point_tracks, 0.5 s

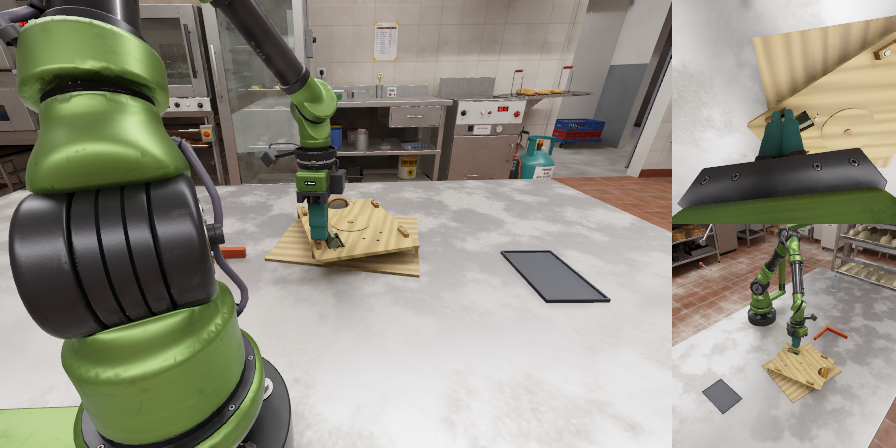R -30 14 571, 2 91 42, 16 -42 89, 5. Camera 314, -1 -90 -43
0: (315.5, 166.3, 0.521)
1: (317.0, 233.6, 0.560)
2: (319.8, 227.6, 0.583)

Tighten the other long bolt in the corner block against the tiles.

0: (316.3, 166.1, 0.522)
1: (317.4, 234.1, 0.558)
2: (320.4, 226.7, 0.586)
